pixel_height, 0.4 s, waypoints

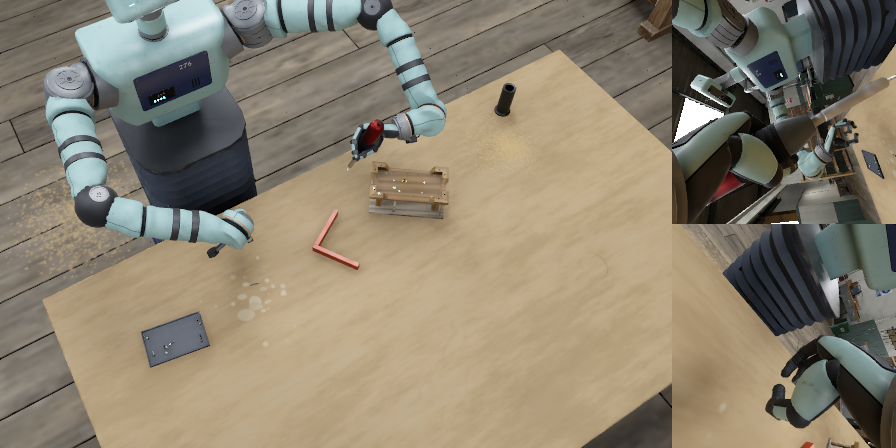R -220 1405 826, 27 96 4, -29 4 96, 5, tips 14 27 90, 15 52 92, 5 36 62. L 48 1235 937, -54 39 -74, 83 34 -43, 0, tips 12 -35 102, 17 -39 103, 4 -35 101. Base. Camera 1492, 0 86 52, 100 0 0

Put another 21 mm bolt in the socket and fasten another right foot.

R247232083500500500499t500500500i500500500m500501500 L363138262485523478500t504480491i498522485m501502498 B500499500
